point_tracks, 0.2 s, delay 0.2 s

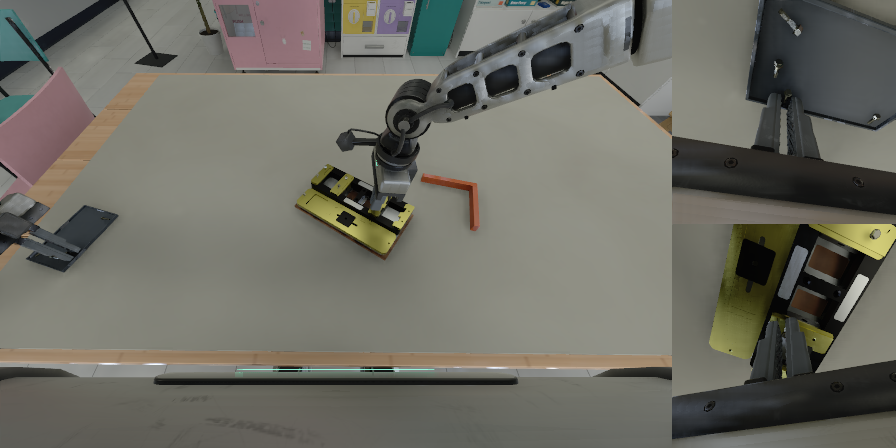R 84 -46 511, -10 54 83, 0 -84 54, 6. L -552 58 498, 35 57 74, 22 -82 53, 8. Base. Head 0 57. Camera 466, 0 -55 -84
0: (391.9, 157.5, 0.411)
1: (375.5, 206.0, 0.504)
2: (374.4, 196.3, 0.518)
10: (-17.2, 216.4, 0.409)
11: (71.8, 245.0, 0.505)
12: (60.6, 257.2, 0.490)
base: (0.000, 0.000, 0.000)
head: (0.000, 0.994)

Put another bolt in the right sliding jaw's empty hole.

0: (391.7, 157.6, 0.413)
1: (375.3, 204.9, 0.507)
2: (374.5, 197.4, 0.518)
10: (-15.5, 216.8, 0.411)
11: (72.9, 245.0, 0.508)
12: (61.6, 257.4, 0.492)
